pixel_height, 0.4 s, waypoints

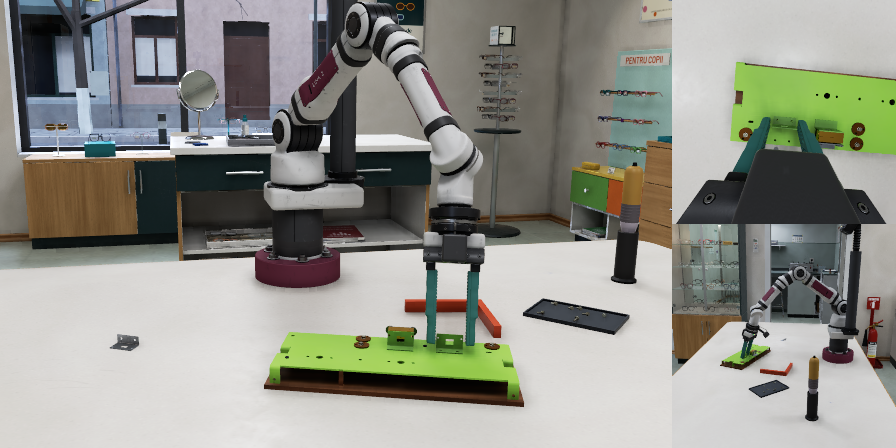R 157 336 881, -4 96 -29, -99 0 13, 40. Camera 385, 0 20 98, 100 -1 0

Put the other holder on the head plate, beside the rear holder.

R450319070
